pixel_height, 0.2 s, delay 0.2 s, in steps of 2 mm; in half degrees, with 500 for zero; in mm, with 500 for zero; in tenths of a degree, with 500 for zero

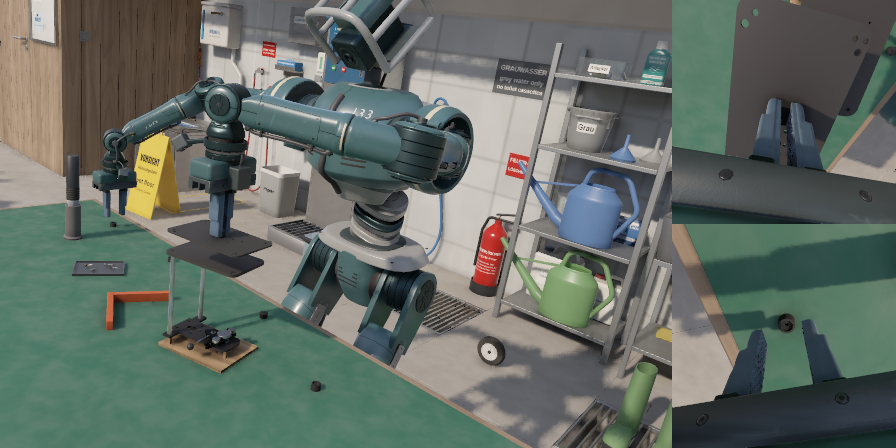R -577 542 1584, 0 100 0, -67 1 -74, 34. L -155 318 912, 0 100 -1, 54 0 84, 7. Base. Camera 1348, 4 30 95, 99 -13 0

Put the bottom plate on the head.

R114211403500500500500 L194229506500491500493 B500500500
